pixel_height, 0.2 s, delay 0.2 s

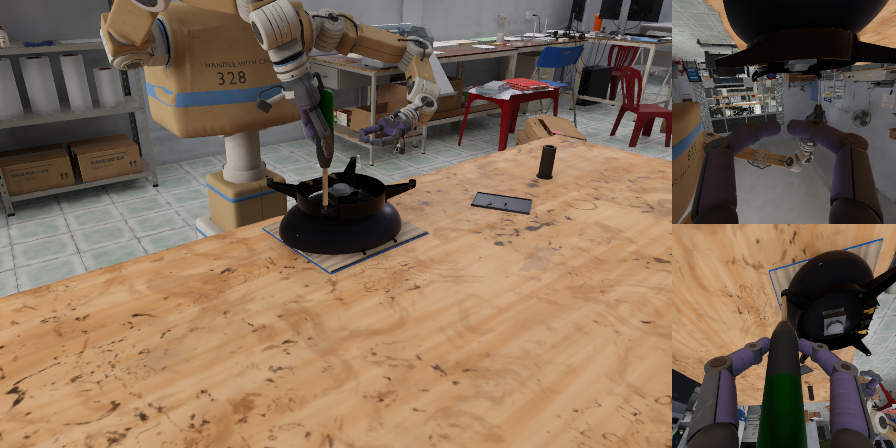R -25 285 933, 33 94 13, -38 0 93, 26, tips 0 -22 146, 0 21 146. L 77 361 1218, -67 17 -72, 73 0 -68, 6, tips 0 11 130, 0 -11 131. Base. Camera 542, 0 43 90, 100 0 0

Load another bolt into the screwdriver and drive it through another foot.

R323148254500500500485t500528487i500461478 L367142181500500500501t500500500i500500500 B500500500
